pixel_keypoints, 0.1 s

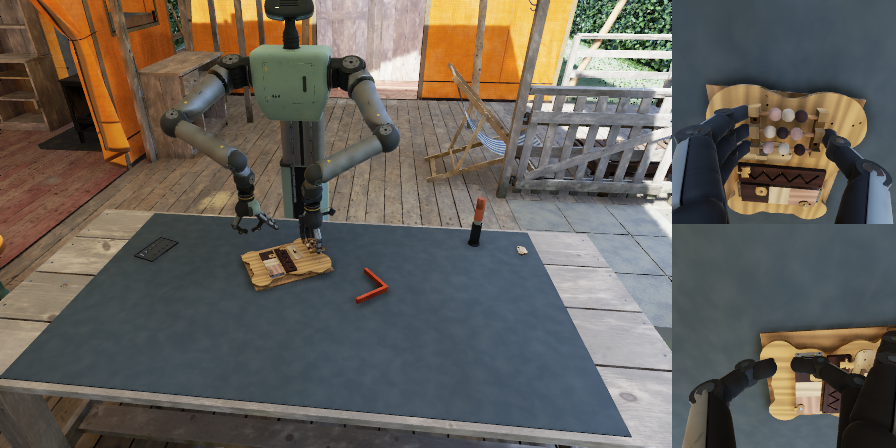R -334 33 1668, -1 86 51, 91 -20 36, 14, tips 0 -17 129, 23 102 129, 0 15 130, -23 101 131. L -89 72 1665, -1 85 53, 42 49 -77, 80, tips 0 52 145, 23 -45 147, 0 -45 146, -23 -45 146. Base. Camera 987, 0 -86 -52

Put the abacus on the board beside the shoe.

R411471500407512499419510501t500500500i500500500m500500500r500502498 L476488501480535504473518497t500486501i500509500m500507500r500507500 B500500500
